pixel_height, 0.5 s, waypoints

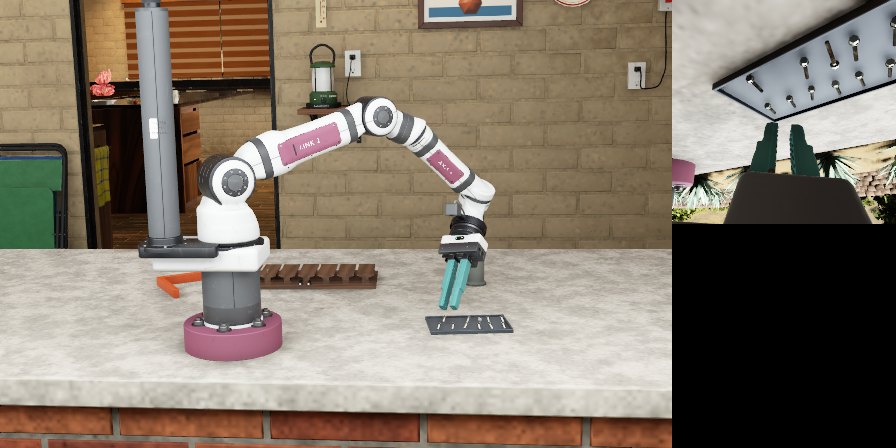R 197 440 1570, -30 72 -63, 82 -14 -56, 11. Camera 487, 0 18 98, 100 2 0

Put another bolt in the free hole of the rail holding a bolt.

R440302041477462527500
